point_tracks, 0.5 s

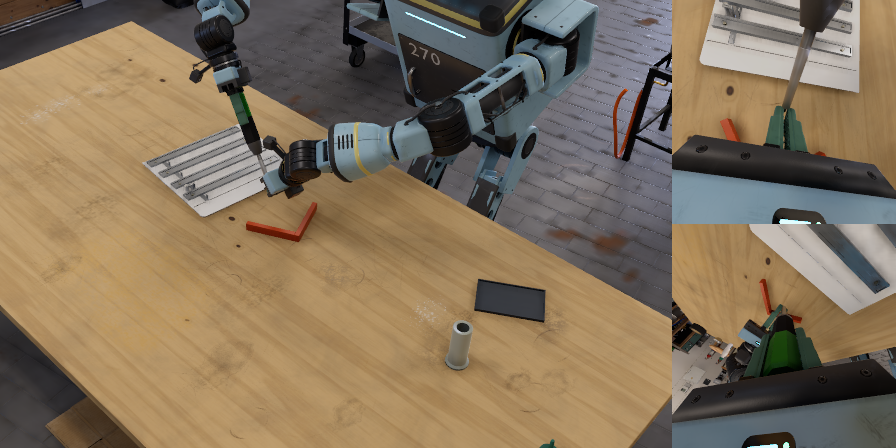R -213 -247 1968, 33 93 15, 11 -19 97, 33. L -147 -79 1985, -39 28 88, 80 -37 47, 4. Base. Camera 2036, 3 -77 -64
0: (226.4, 68.8, 1.950)
1: (241.8, 118.6, 1.942)
2: (246.6, 117.0, 1.994)
10: (290.2, 172.7, 1.879)
11: (277.2, 187.9, 1.990)
12: (268.7, 191.4, 1.979)
base: (0.000, 0.000, 0.000)

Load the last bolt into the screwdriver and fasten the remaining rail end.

0: (226.0, 66.3, 1.950)
1: (242.7, 115.6, 1.957)
2: (244.6, 115.1, 1.977)
10: (291.4, 171.5, 1.874)
11: (279.1, 186.1, 1.986)
12: (268.6, 190.5, 1.972)
